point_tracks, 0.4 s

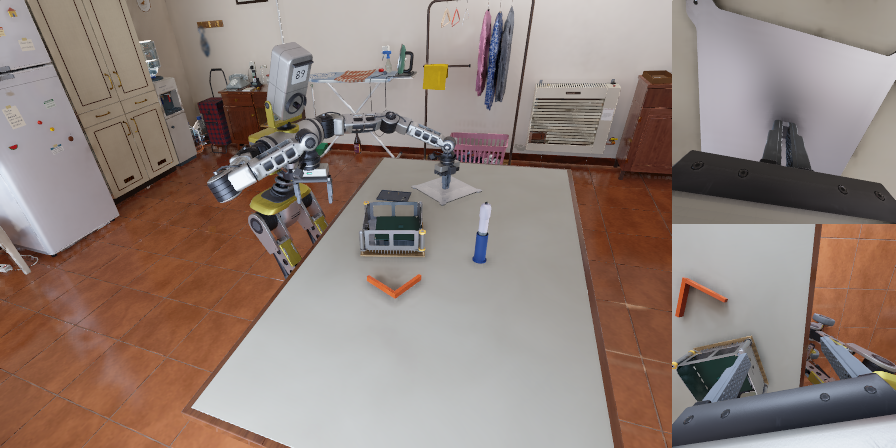R -71 -84 1310, 9 85 52, -99 0 17, 97. L 527 -182 1856, 9 85 52, 89 -30 34, 7. Base. Camera 873, -9 -85 -52
0: (309.4, 165.4, 1.248)
1: (330.9, 198.0, 1.300)
2: (297.1, 198.5, 1.320)
10: (446.3, 161.8, 1.794)
11: (447.1, 184.3, 1.860)
12: (442.6, 185.9, 1.851)
base: (0.000, 0.000, 0.000)

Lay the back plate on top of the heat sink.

0: (309.5, 165.4, 1.248)
1: (331.0, 198.0, 1.300)
2: (297.2, 198.5, 1.320)
10: (446.5, 159.1, 1.787)
11: (446.7, 182.1, 1.853)
12: (443.3, 183.2, 1.846)
base: (0.000, 0.000, -0.001)
